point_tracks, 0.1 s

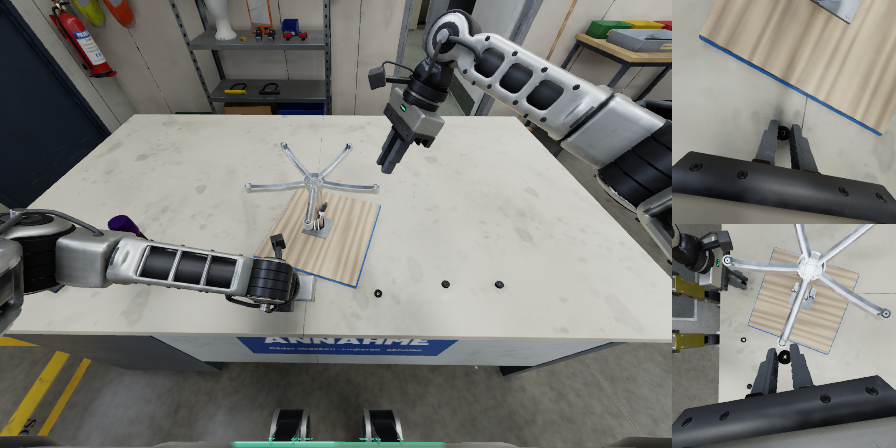R 99 -121 485, -33 67 67, -24 -74 63, 17. L -94 156 563, 2 33 94, 100 5 -4, 17. Base. Head 0 50. Camera 546, 0 -64 -77
0: (418.0, 102.4, 0.404)
1: (388.2, 168.1, 0.473)
2: (381.4, 157.1, 0.496)
10: (282.7, 285.3, 0.450)
11: (302.3, 290.5, 0.562)
12: (286.4, 289.6, 0.564)
base: (0.000, 0.000, 0.000)
head: (0.002, 0.873)

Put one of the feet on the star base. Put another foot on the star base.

0: (416.0, 108.2, 0.413)
1: (385.3, 169.3, 0.487)
2: (381.5, 163.3, 0.500)
10: (282.6, 285.3, 0.451)
11: (298.6, 290.4, 0.563)
12: (290.0, 289.9, 0.564)
head: (0.001, 0.872)
